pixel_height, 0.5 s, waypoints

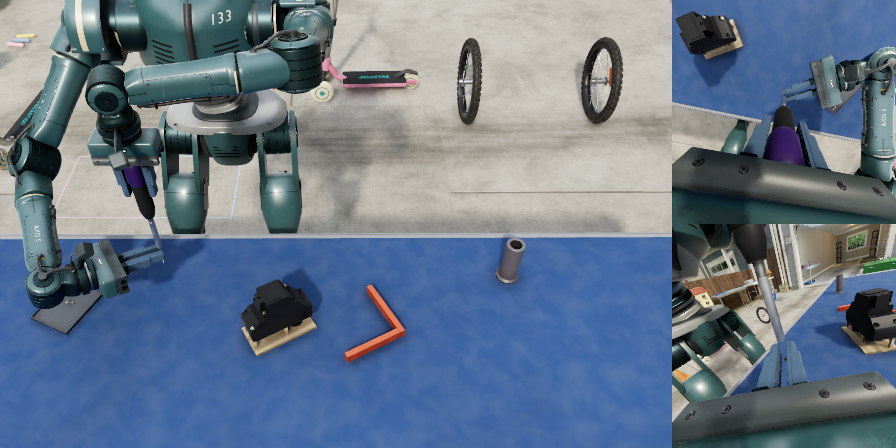R -369 908 797, 83 15 53, 54 0 -84, 9. L -360 736 802, 0 100 -1, -100 0 1, 35. Base. Camera 1035, -1 72 69, 100 1 0

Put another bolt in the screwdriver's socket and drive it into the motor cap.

R151254128500500500501 L139185307500500500465
